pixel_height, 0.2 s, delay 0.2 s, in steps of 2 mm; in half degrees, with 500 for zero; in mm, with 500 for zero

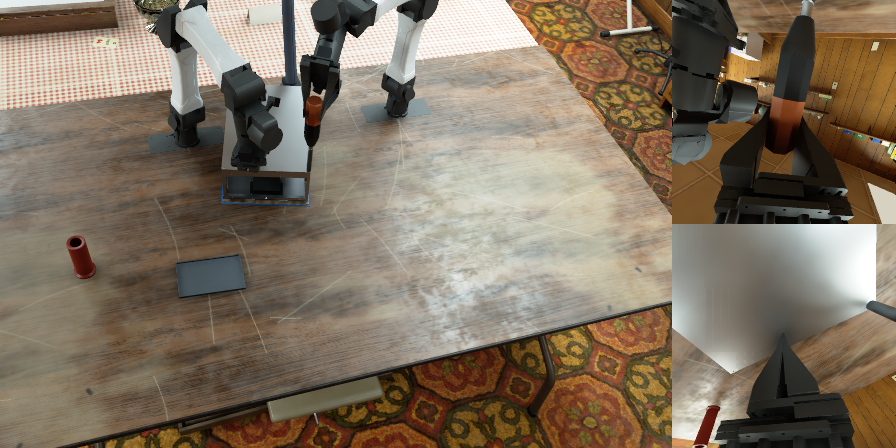R -68 1179 1126, 13 99 -4, 97 -14 -21, 0. L 42 1005 1110, -21 34 -92, 98 0 -22, 34. Camera 2071, 7 78 63, 100 -9 0

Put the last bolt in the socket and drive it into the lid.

R261160446 L312113533500523500489
